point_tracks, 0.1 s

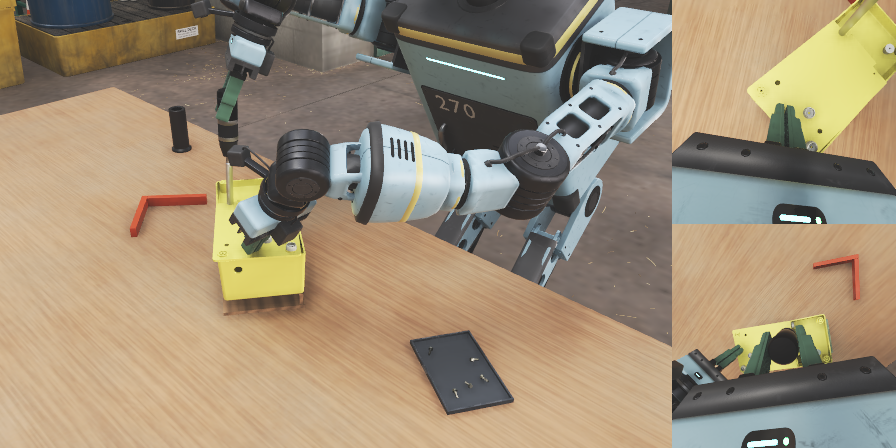R -181 -185 1061, -39 86 33, -18 -43 89, 33. L -127 30 995, -41 50 76, 71 -35 61, 2. Base. Camera 656, 0 -86 -51
0: (248.7, 37.8, 1.021)
1: (223.2, 113.0, 1.037)
2: (222.3, 104.1, 1.084)
10: (278.4, 201.2, 0.903)
11: (257.1, 240.3, 1.001)
12: (245.5, 245.7, 0.988)
base: (0.000, 0.000, 0.000)

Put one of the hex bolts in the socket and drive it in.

0: (244.1, 37.1, 1.021)
1: (221.0, 112.3, 1.043)
2: (220.5, 105.2, 1.081)
10: (277.6, 210.8, 0.911)
11: (258.8, 249.2, 1.011)
12: (245.4, 255.8, 0.995)
